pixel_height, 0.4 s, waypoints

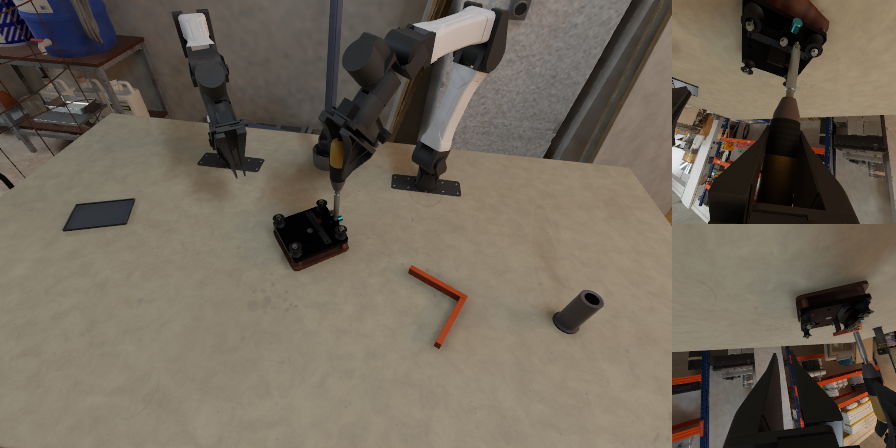R -223 485 626, 34 63 -69, 90 1 44, 16. L 13 412 542, -57 69 -45, 63 1 -77, 34. Camera 618, 1 73 69, 100 -1 0

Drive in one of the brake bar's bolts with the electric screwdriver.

R238171133 L338172200501500498490
